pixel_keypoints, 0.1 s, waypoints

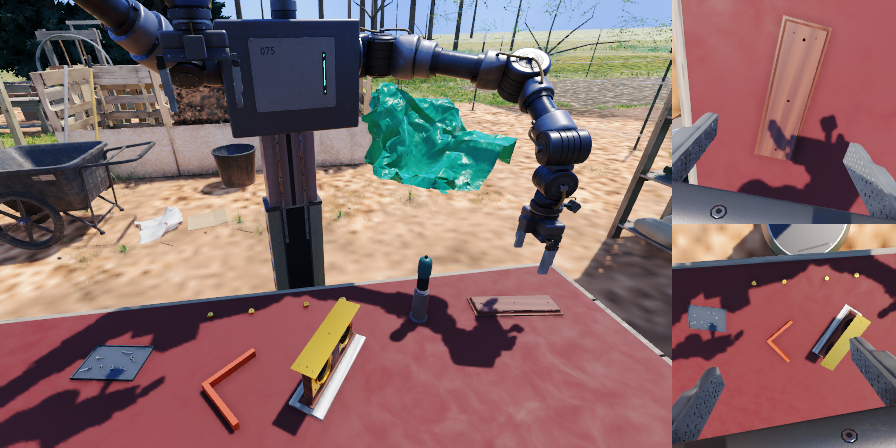R -249 -234 638, 2 88 48, 95 -16 25, 110. L 507 82 860, 2 87 48, 1 48 -87, 110. Base. Camera 665, -2 -88 -48

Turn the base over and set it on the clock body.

R356211500335322502406314499 L704489503704569511681531496 B500500500
